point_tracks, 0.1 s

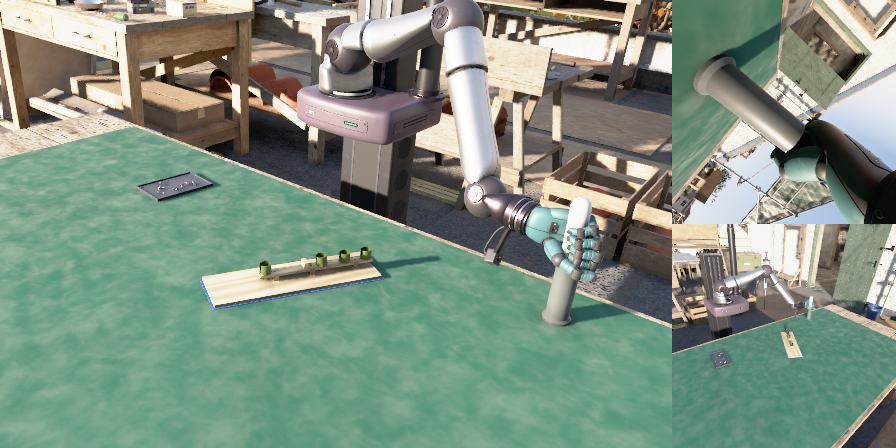R 384 70 962, 3 46 -89, 99 9 8, 0, tips 35 63 104, 20 38 70, 6 37 70, -9 32 67, -21 30 64. Base. Camera 604, 5 -89 -44
0: (560.7, 231.8, 1.068)
1: (581.7, 268.4, 0.961)
2: (594.4, 269.5, 0.962)
3: (0.035, 0.063, 0.104)
4: (0.020, 0.038, 0.070)
5: (0.006, 0.037, 0.070)
6: (-0.009, 0.032, 0.067)
7: (-0.021, 0.030, 0.064)
base: (0.000, 0.000, 0.000)

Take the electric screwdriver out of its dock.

0: (564.4, 216.0, 1.057)
1: (585.9, 251.7, 0.950)
2: (598.7, 252.9, 0.952)
3: (0.033, 0.075, 0.096)
4: (0.020, 0.045, 0.051)
5: (0.006, 0.043, 0.050)
6: (-0.009, 0.040, 0.046)
7: (-0.021, 0.038, 0.044)
